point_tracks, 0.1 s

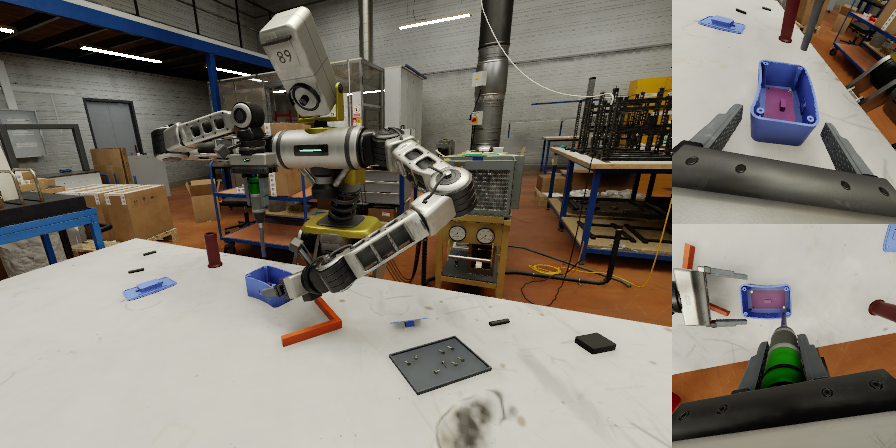R -201 -59 808, 4 96 28, -90 -8 42, 35. L -124 151 781, -61 25 75, 72 -23 66, 100. Base. Camera 406, -5 -96 -28
0: (251.6, 152.7, 0.775)
1: (265.5, 200.8, 0.796)
2: (248.7, 199.7, 0.819)
10: (311.7, 277.8, 0.690)
11: (304.0, 275.5, 0.820)
12: (264.2, 292.6, 0.741)
base: (0.000, 0.000, 0.000)

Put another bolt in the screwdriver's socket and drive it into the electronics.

0: (251.5, 152.3, 0.775)
1: (263.9, 200.3, 0.798)
2: (250.1, 199.5, 0.817)
10: (320.9, 274.5, 0.668)
11: (311.0, 273.2, 0.797)
12: (271.4, 291.6, 0.717)
